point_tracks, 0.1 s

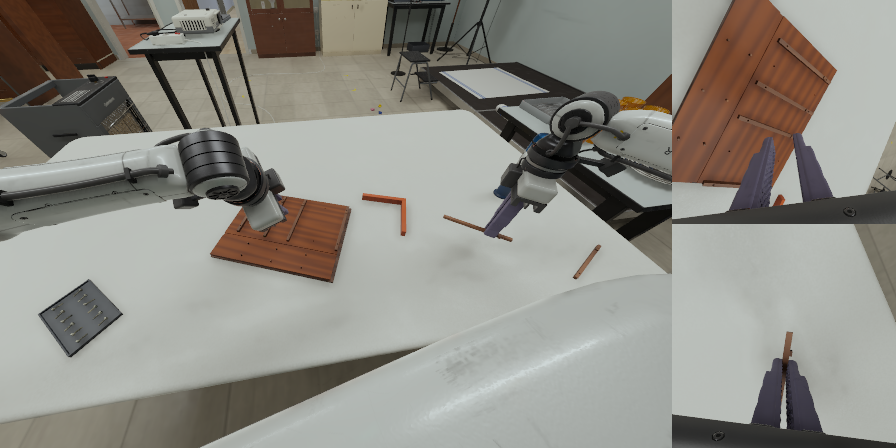R 368 13 528, -2 68 73, -49 63 -60, 6. L -130 -42 511, 2 9 100, -44 -89 9, 24. Base. Head -20 50. Camera 492, 0 -64 -77
0: (523.6, 188.3, 0.440)
1: (491.5, 225.0, 0.536)
2: (490.7, 232.2, 0.520)
10: (258.8, 192.6, 0.391)
11: (273.8, 196.1, 0.513)
12: (282.0, 213.3, 0.509)
base: (0.000, 0.000, 0.000)
head: (-0.348, 0.874)

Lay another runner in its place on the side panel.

0: (500.4, 182.6, 0.440)
1: (472.0, 224.9, 0.527)
2: (472.4, 230.2, 0.512)
10: (267.0, 194.5, 0.382)
11: (281.1, 194.7, 0.503)
12: (287.8, 214.6, 0.500)
